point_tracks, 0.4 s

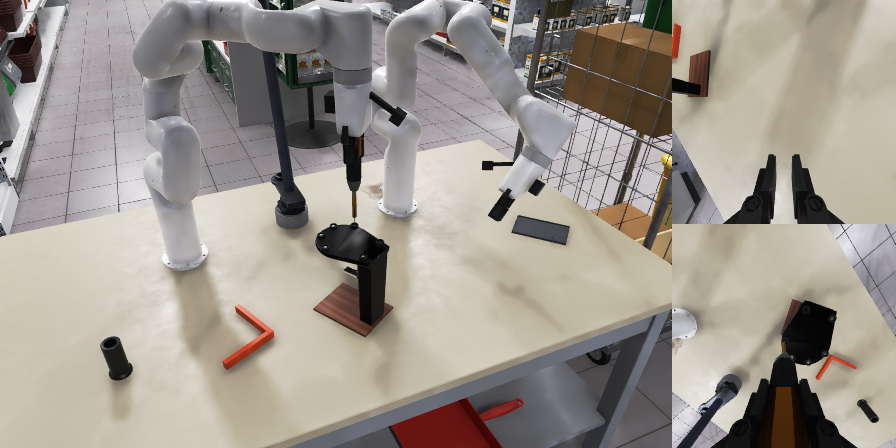R 37 -156 1072, 3 83 56, -33 53 -78, 30. L 429 -35 1342, -47 82 32, 51 -5 86, 16. Camera 856, -3 -83 -55
0: (352.0, 93.0, 1.005)
1: (356.3, 143.6, 1.091)
2: (349.1, 153.6, 1.052)
10: (525.4, 170.6, 1.303)
11: (500.0, 209.5, 1.357)
12: (496.8, 209.8, 1.326)

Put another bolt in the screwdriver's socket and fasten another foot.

0: (351.9, 92.5, 1.004)
1: (355.5, 144.1, 1.087)
2: (349.7, 152.2, 1.055)
10: (544.6, 171.1, 1.324)
11: (529.3, 210.8, 1.389)
12: (521.8, 211.8, 1.368)
